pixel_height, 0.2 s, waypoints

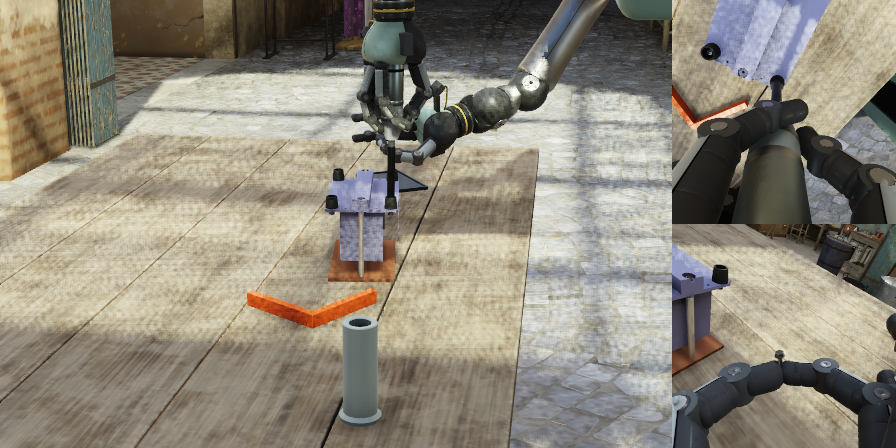R 78 437 1884, -87 23 -44, -49 -36 79, 0, tips 0 -9 129, 23 78 145, 0 4 131, -23 78 145. L 85 322 1578, 3 100 -1, 95 -2 33, 24, tips 0 15 144, 23 6 143, 0 -26 148, -23 7 143. Camera 568, 0 29 96, 100 1 0

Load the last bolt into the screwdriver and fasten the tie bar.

R381149132t500506495i500500500m500494497r500501500 L395119247500500500485t500482491i500501500m500527490r500502499
